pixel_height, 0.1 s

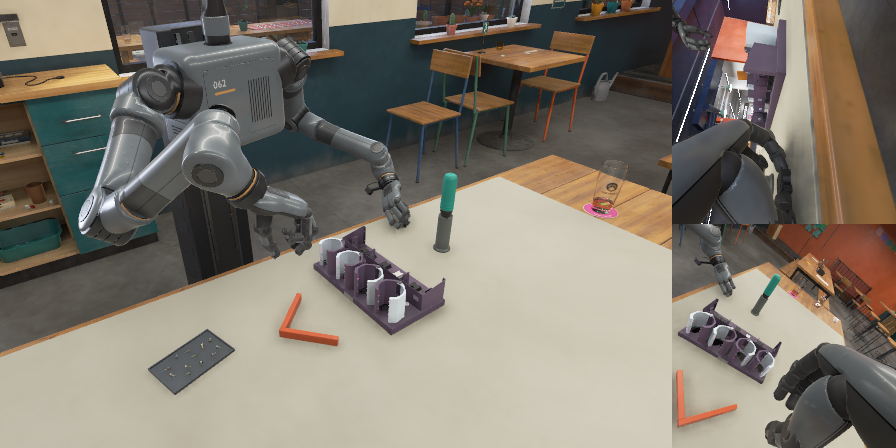R -91 438 658, 1 100 0, 88 -1 48, 23, tips 17 27 123, 25 66 125, 6 66 125, -13 40 67. L 208 726 1211, 60 70 -39, 36 21 91, 9, tips 16 -29 107, 25 -63 108, 6 -45 64, -14 -43 56. Base. Camera 731, -1 51 86, 100 1 0

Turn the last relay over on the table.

R285246293500500500501t500500500i500500500m500500500r500501500 L405223006500500500491t502497499i500502500m500500500r500501500 B500500500
